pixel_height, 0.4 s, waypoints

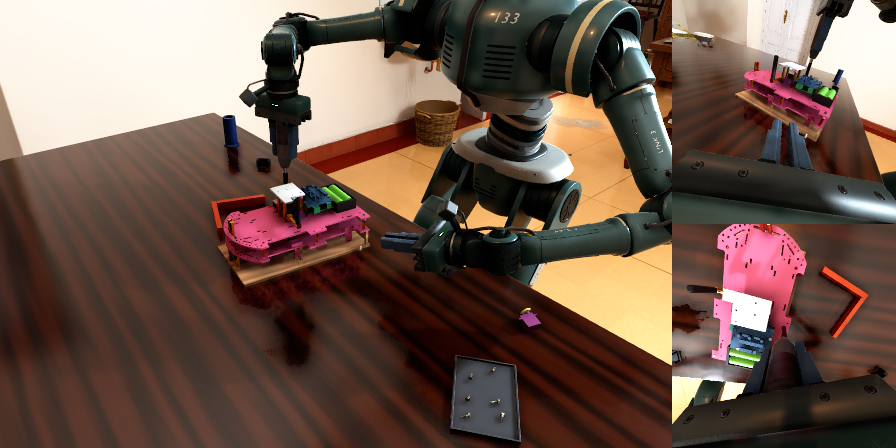R -109 439 1041, 0 100 -1, -85 0 52, 31. L 101 534 834, -83 22 51, 53 0 85, 9. Base. Camera 634, 0 51 86, 100 0 0

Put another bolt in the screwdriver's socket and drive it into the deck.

R285149195501500500469 L389240100500500500501 B500500500
